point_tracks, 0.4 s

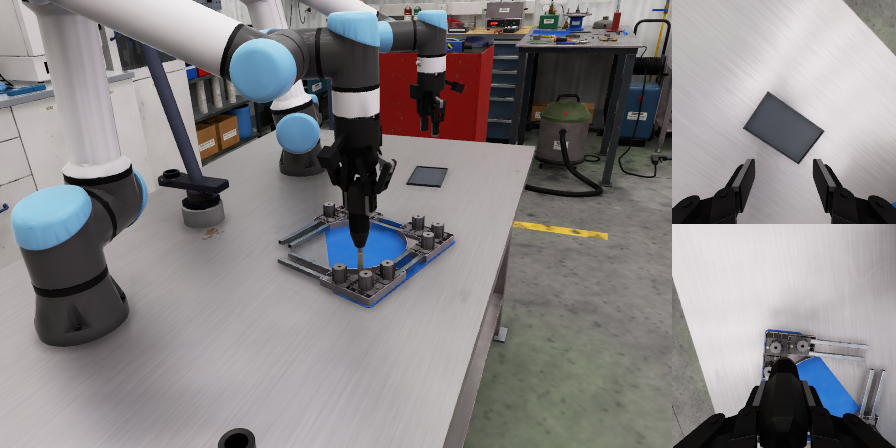R 40 -44 867, 5 90 43, -82 -21 53, 34. L 261 -272 1402, 5 90 43, 27 40 -88, 60. Camera 1283, -4 -90 -43
0: (356.2, 129.6, 0.816)
1: (371.9, 200.6, 0.853)
2: (345.5, 195.0, 0.882)
10: (429.8, 81.4, 1.350)
11: (435.0, 128.8, 1.366)
12: (422.5, 122.2, 1.437)

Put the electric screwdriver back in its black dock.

0: (356.1, 127.2, 0.813)
1: (369.7, 198.2, 0.853)
2: (347.7, 193.7, 0.876)
10: (429.8, 81.4, 1.350)
11: (435.0, 128.7, 1.366)
12: (422.5, 122.2, 1.437)
